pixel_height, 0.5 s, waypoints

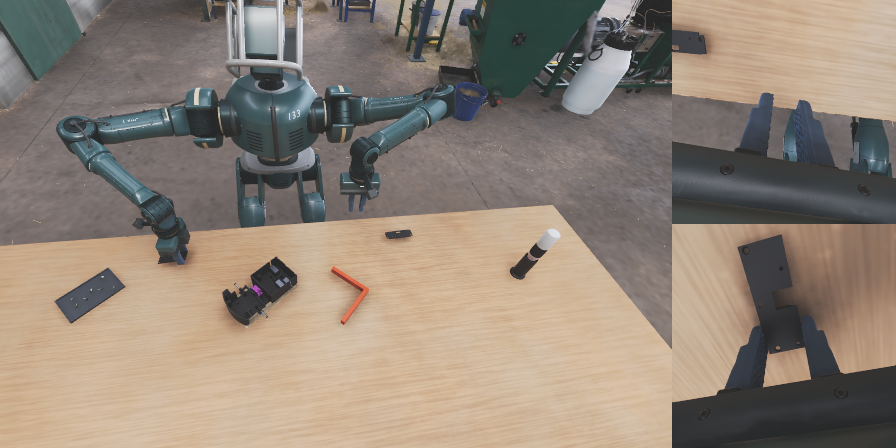R -427 844 576, 1 100 0, -7 0 100, 32. L 108 711 691, 0 100 0, -100 0 -6, 21. Base. Camera 863, 5 75 65, 100 -6 0

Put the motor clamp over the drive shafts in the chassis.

R181246063501500494495 L348208154498489524500 B500500500
